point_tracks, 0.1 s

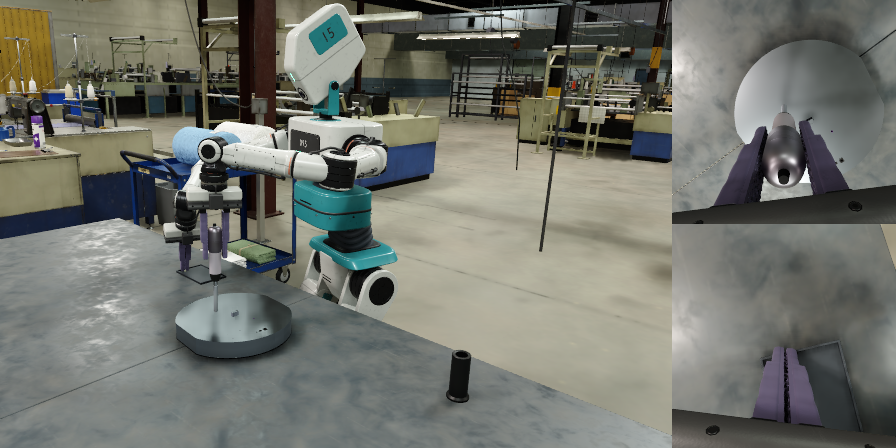R -504 140 1803, -18 82 55, 91 -8 41, 2. L -303 73 1360, -4 97 25, 95 -4 32, 36. Base. Camera 1409, 3 -96 -27
0: (184.3, 236.1, 1.737)
1: (180.1, 265.5, 1.798)
2: (186.8, 264.7, 1.807)
10: (213.4, 205.5, 1.330)
11: (225.3, 251.5, 1.369)
12: (202.7, 252.8, 1.351)
base: (0.000, 0.000, 0.000)

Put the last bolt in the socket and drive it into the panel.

0: (184.5, 236.5, 1.738)
1: (180.1, 265.9, 1.799)
2: (187.3, 265.1, 1.809)
10: (213.1, 205.2, 1.330)
11: (218.0, 251.5, 1.364)
12: (209.7, 252.0, 1.357)
base: (0.000, 0.000, 0.001)
